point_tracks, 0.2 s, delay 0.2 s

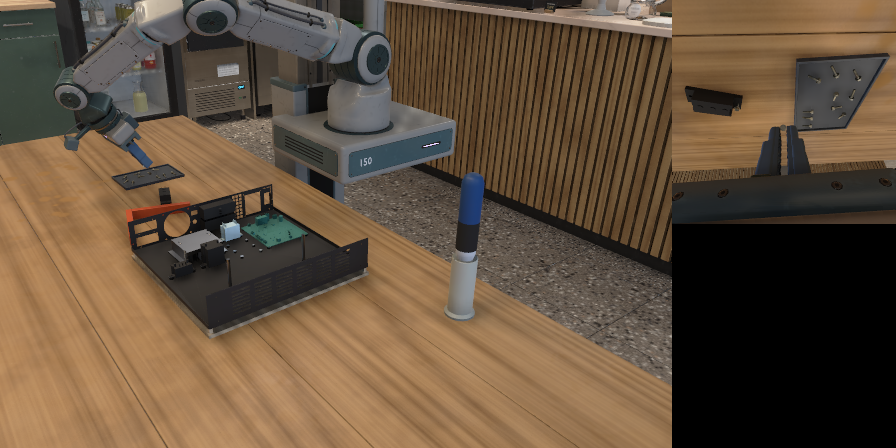R -441 -146 1396, 42 59 69, -65 -34 68, 6. Base. Camera 1304, 0 -90 -43
0: (108.4, 123.0, 1.313)
1: (146.2, 161.2, 1.387)
2: (141.2, 158.2, 1.405)
base: (0.000, 0.000, 0.000)

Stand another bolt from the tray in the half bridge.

0: (120.3, 115.4, 1.311)
1: (147.2, 164.2, 1.361)
2: (147.1, 161.3, 1.379)
